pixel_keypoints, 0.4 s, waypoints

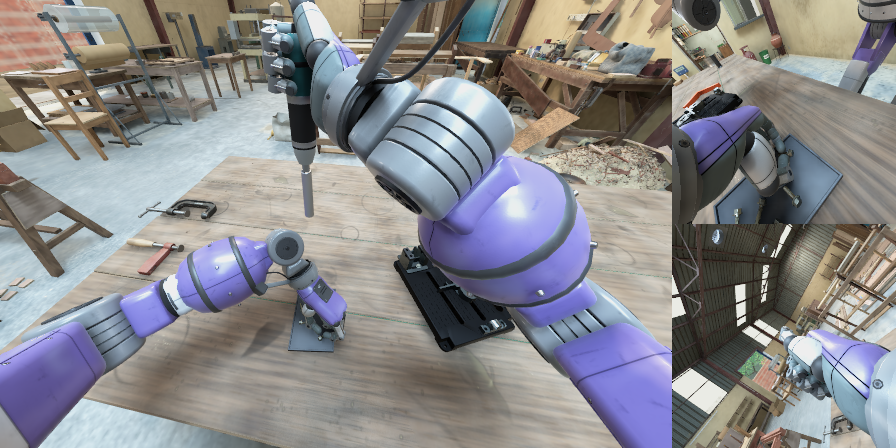R -99 -180 217, -97 -24 3, 20 -73 65, 0, tips 54 100 78, 22 35 61, 5 32 59, -11 29 56. L -29 244 493, -8 85 52, -91 -28 31, 0, tips 18 -37 106, 19 -57 107, 7 -44 74, -10 -40 66. Base. Head 10 42. Camera 515, 0 -74 -67

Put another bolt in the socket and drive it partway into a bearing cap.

R517260497392223499402217499t500500500i500502498m500505497r500503497 L488609501481661501489667501t500500500i499497502m500500500r500500500 B500500500
